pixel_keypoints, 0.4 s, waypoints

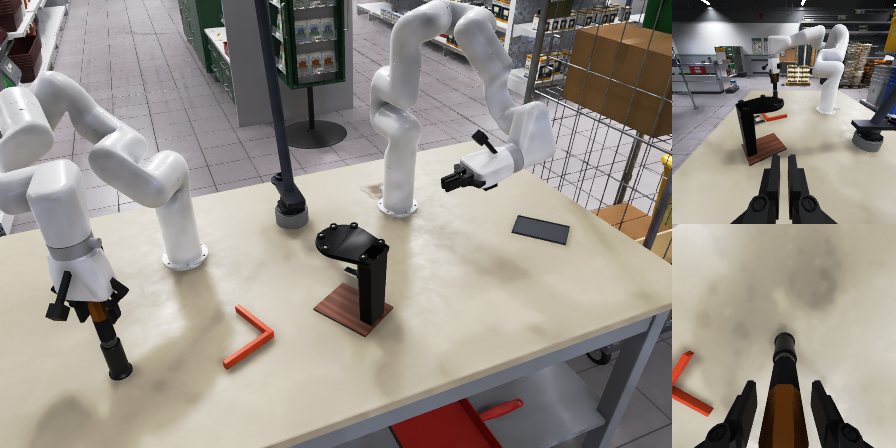R -464 168 995, 3 83 55, -99 -3 10, 54. L 285 -103 1251, -91 37 -18, -36 -51 78, 8. Camera 856, -3 -83 -55

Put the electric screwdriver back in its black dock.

R231501453270581456233579456 L656411500610431502619441498
